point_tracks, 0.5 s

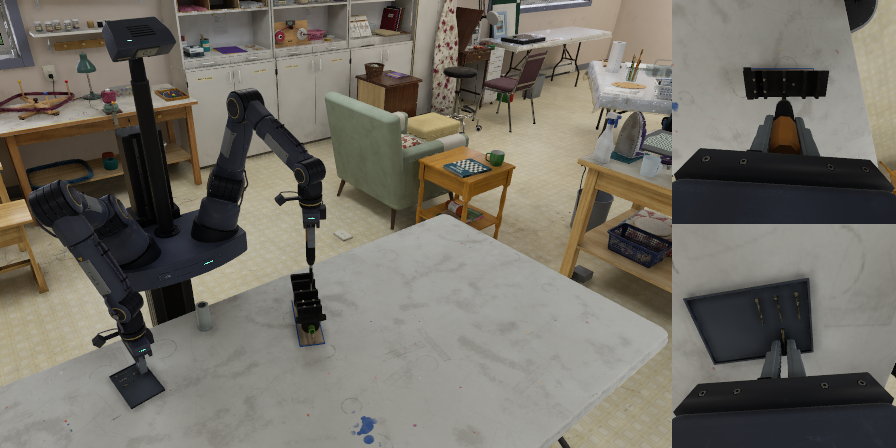R -553 408 1420, -1 87 50, -63 -39 67, 8. L -75 49 1489, -1 87 50, -10 -50 86, 28. Base. Camera 1081, 1 -87 -50
0: (132.8, 334.2, 1.361)
1: (142.8, 369.0, 1.411)
2: (139.2, 363.3, 1.429)
10: (309.3, 203.8, 1.430)
11: (309.4, 235.2, 1.510)
12: (310.3, 243.6, 1.469)
base: (0.000, 0.000, 0.000)

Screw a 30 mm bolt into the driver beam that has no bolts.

0: (132.7, 334.9, 1.362)
1: (142.8, 369.7, 1.412)
2: (139.0, 363.8, 1.431)
10: (309.3, 204.2, 1.431)
11: (309.6, 238.0, 1.499)
12: (310.0, 241.5, 1.482)
